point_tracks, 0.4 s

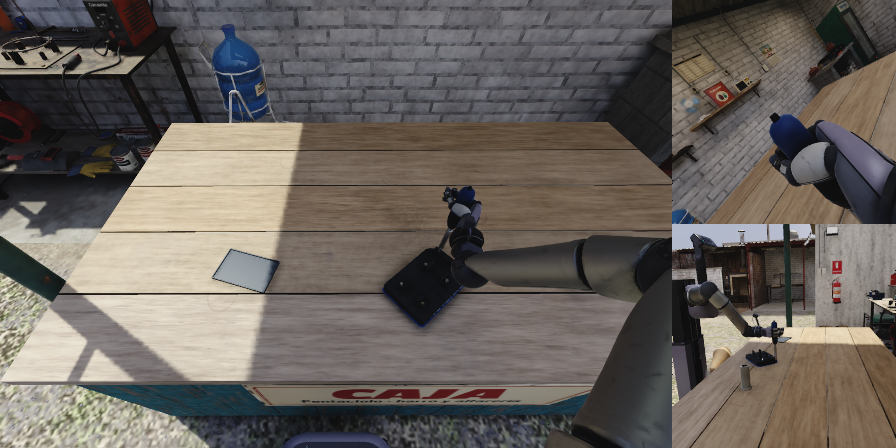R 262 -74 674, -47 -69 56, 88 -34 33, 0, tips 12 40 101, 17 39 104, 4 39 102, -10 38 100. Base. Head 0 50. Camera 662, 0 -64 -77
0: (486.9, 227.0, 0.607)
1: (444.4, 192.5, 0.671)
2: (450.9, 189.9, 0.677)
3: (0.012, 0.040, 0.101)
4: (0.017, 0.039, 0.104)
5: (0.004, 0.039, 0.102)
6: (-0.010, 0.038, 0.100)
base: (0.000, 0.000, 0.000)
head: (-0.001, 0.871)

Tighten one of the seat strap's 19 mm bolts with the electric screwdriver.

0: (486.7, 227.7, 0.605)
1: (444.0, 193.1, 0.669)
2: (450.6, 190.5, 0.675)
3: (0.023, 0.062, 0.089)
4: (0.016, 0.013, 0.086)
5: (0.004, 0.034, 0.099)
